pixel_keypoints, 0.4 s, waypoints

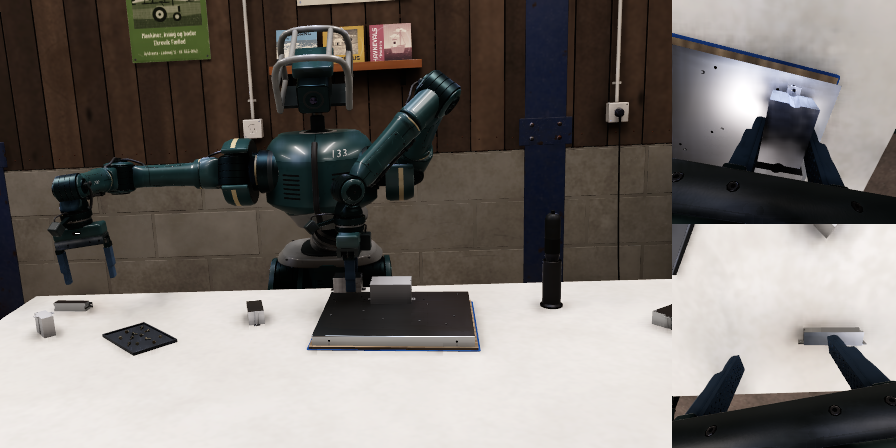R -571 120 1606, 15 97 21, -99 15 1, 93. L 36 130 1524, 5 98 22, 13 -22 97, 40. Base. Camera 1279, -5 -98 -21

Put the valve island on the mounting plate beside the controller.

R227519511256593505212594517 L513507500516581496513591504 B500500500
